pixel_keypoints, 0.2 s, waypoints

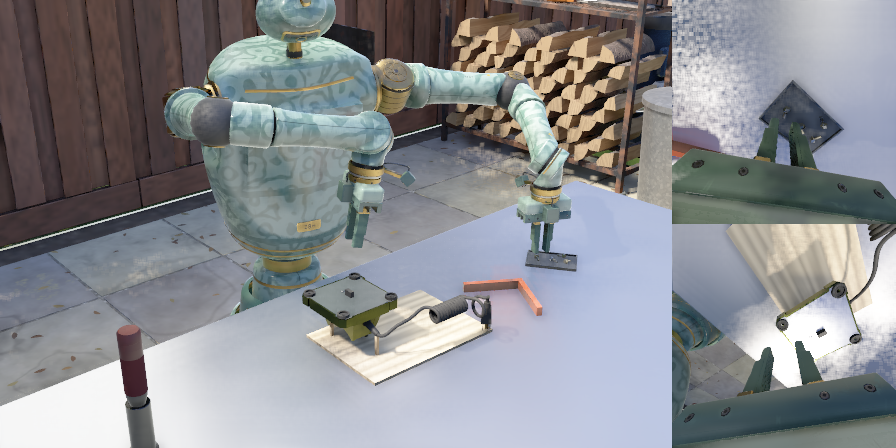R 36 26 1638, -15 93 35, 29 38 -88, 31. L 469 52 1919, 2 92 40, 98 -10 20, 16. Base. Camera 1623, -2 -92 -40

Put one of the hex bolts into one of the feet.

L706464502711535502694537501 B500500500
